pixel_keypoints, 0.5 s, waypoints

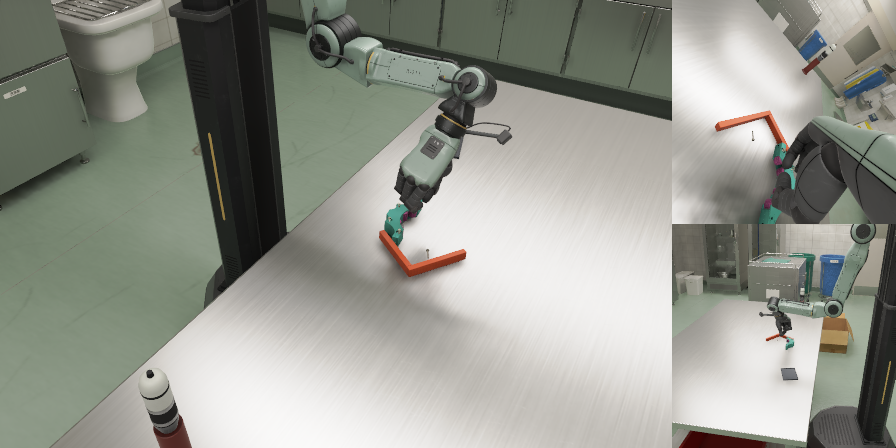R 178 -42 1191, -9 64 76, -68 52 -52, 0, tips 22 43 128, 24 70 131, 8 52 90, -13 48 79. Base. Camera 1542, -1 -78 -63

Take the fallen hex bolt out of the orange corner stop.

R594421512584477511580484511t500500499i500500500m500500500r500500500 B500500500
